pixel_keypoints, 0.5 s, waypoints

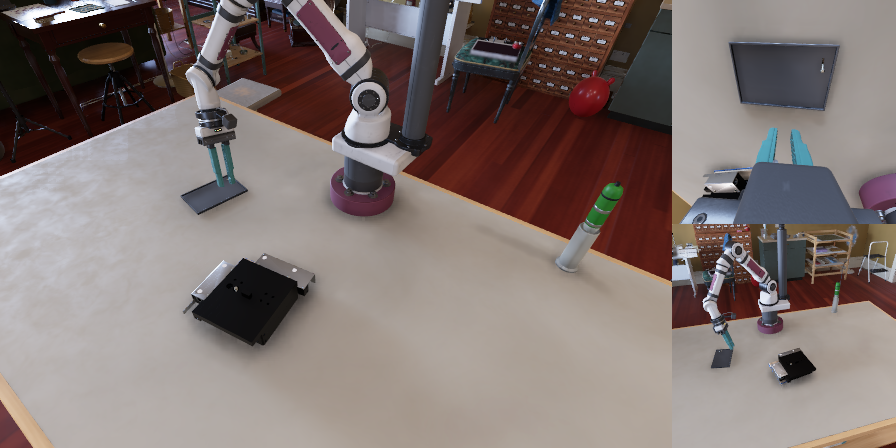R -275 -109 963, 9 90 43, 78 -33 53, 18. Camera 652, 1 -73 -68

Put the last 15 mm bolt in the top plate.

R385362553388426580400417579
